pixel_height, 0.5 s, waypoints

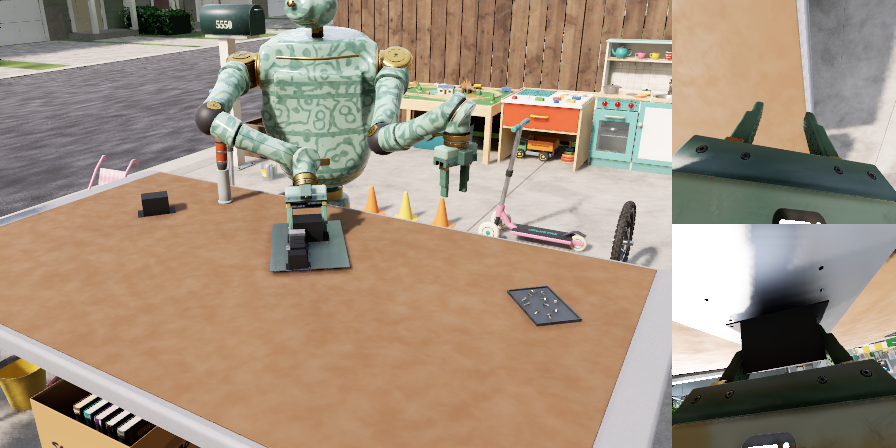R -91 623 1523, 5 70 -71, 100 -1 7, 77. L 295 529 1548, 0 100 0, 83 0 56, 56. Base. Camera 662, -1 37 93, 100 3 0

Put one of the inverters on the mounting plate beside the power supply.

R307232029500500501490 L453189132 B500500500
